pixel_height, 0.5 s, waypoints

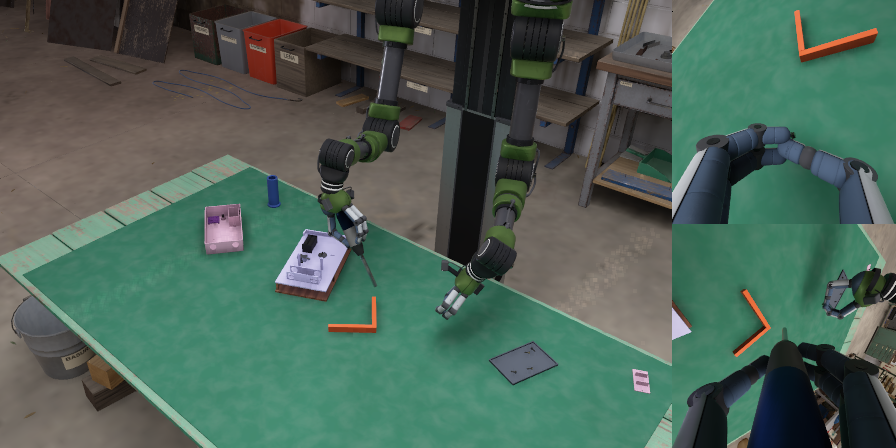R 34 997 1438, 42 79 -45, 75 -58 -32, 26, tips 0 -21 144, 12 23 146, -12 21 146. L 260 1143 1302, -59 78 -21, 16 37 91, 0, tips 0 3 128, 12 -3 130, -12 -3 130. Base. Camera 1231, -1 55 84, 100 1 0

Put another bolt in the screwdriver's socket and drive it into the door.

R352239235500500500485t500518493i500482494m500486496 L409297110562463506500t500497498i500504498m500503498 B500500500
